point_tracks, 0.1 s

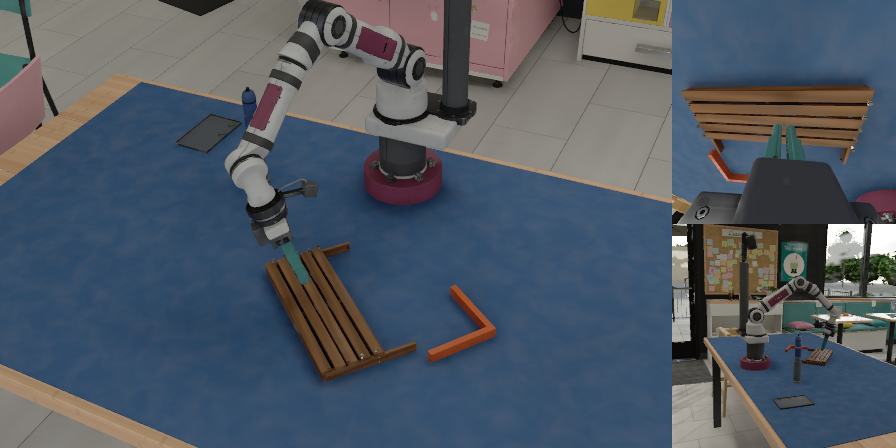R -62 92 1603, 36 77 53, -21 -49 85, 6. Camera 1130, -6 -79 -61
0: (274.7, 222.8, 1.539)
1: (302.3, 277.3, 1.592)
2: (299.7, 269.6, 1.614)

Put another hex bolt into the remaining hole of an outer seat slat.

0: (293.8, 236.9, 1.494)
1: (310.0, 294.9, 1.551)
2: (306.8, 288.8, 1.568)
